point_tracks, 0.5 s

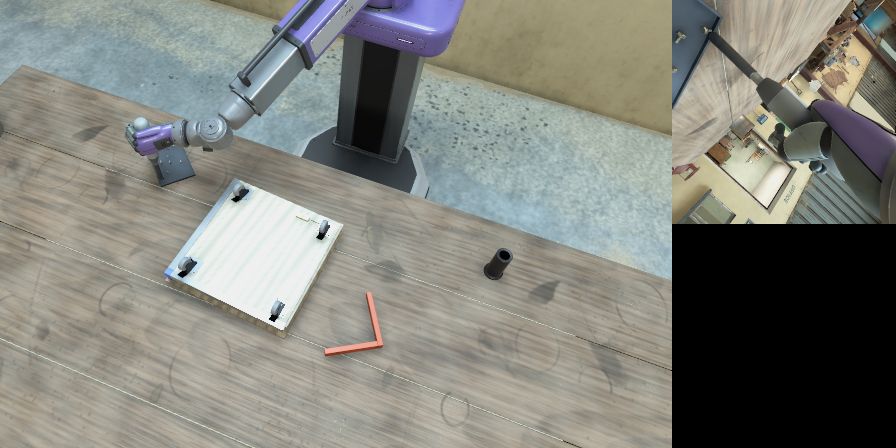R -505 -236 1234, -77 -54 35, -63 72 -28, 0, tips 35 63 103, 19 32 74, 6 29 74, -8 26 69, -20 27 71. Base. Camera 1107, 5 -53 -85
0: (161.2, 150.8, 1.193)
1: (132.6, 124.2, 1.237)
2: (126.5, 129.6, 1.231)
3: (0.035, 0.063, 0.103)
4: (0.019, 0.032, 0.074)
5: (0.006, 0.029, 0.074)
6: (-0.008, 0.026, 0.069)
7: (-0.020, 0.027, 0.071)
base: (0.000, 0.000, 0.000)

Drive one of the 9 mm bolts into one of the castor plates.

0: (162.8, 150.4, 1.195)
1: (134.3, 124.0, 1.240)
2: (128.2, 129.5, 1.234)
3: (0.035, 0.065, 0.102)
4: (0.019, 0.032, 0.073)
5: (0.005, 0.029, 0.074)
6: (-0.009, 0.029, 0.052)
7: (-0.018, 0.026, 0.048)
